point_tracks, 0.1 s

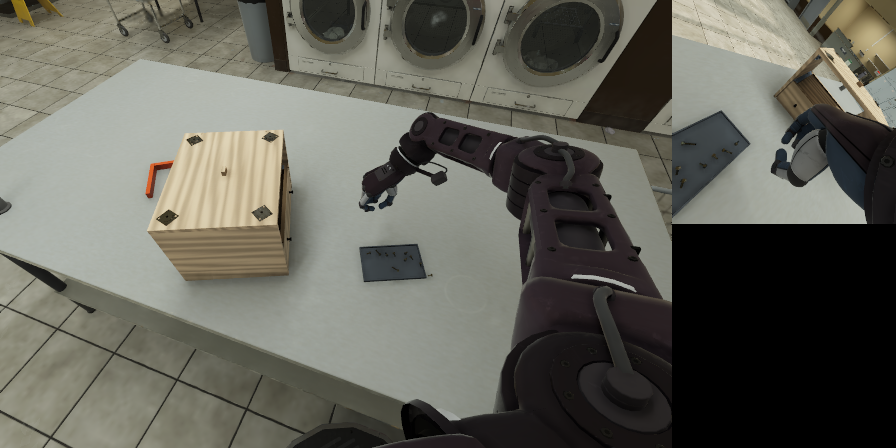R 92 -34 724, 0 62 78, -96 21 -17, 2, tips 14 29 90, 15 51 92, 5 37 63, -8 34 55, -18 33 50. Base. Head -26 51. Camera 665, 0 -62 -78
0: (381.0, 168.2, 0.630)
1: (379.8, 207.1, 0.726)
2: (370.5, 209.1, 0.722)
3: (0.014, 0.029, 0.090)
4: (0.015, 0.051, 0.092)
5: (0.005, 0.037, 0.063)
6: (-0.008, 0.034, 0.055)
7: (-0.018, 0.033, 0.050)
base: (0.000, 0.000, 0.000)
head: (-0.450, 0.897)

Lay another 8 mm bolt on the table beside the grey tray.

0: (390.7, 178.6, 0.646)
1: (388.0, 218.5, 0.736)
2: (378.5, 218.8, 0.735)
3: (0.014, 0.028, 0.090)
6: (-0.008, 0.033, 0.055)
head: (-0.448, 0.897)
